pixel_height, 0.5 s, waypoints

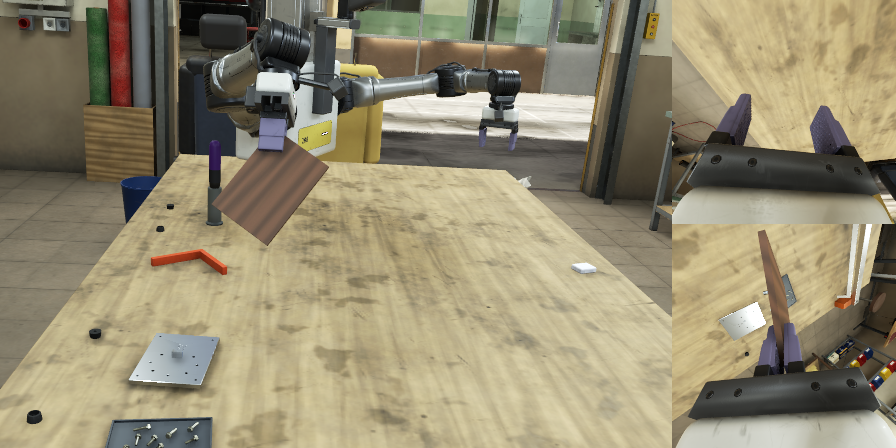R -87 232 1101, -3 85 -53, -8 -53 -85, 6. L 487 382 2018, 1 100 -1, -90 1 43, 74. Base. Camera 633, 2 31 95, 100 -6 0

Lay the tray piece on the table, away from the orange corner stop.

R249211303467514509494 L496143251500500500500 B500500500
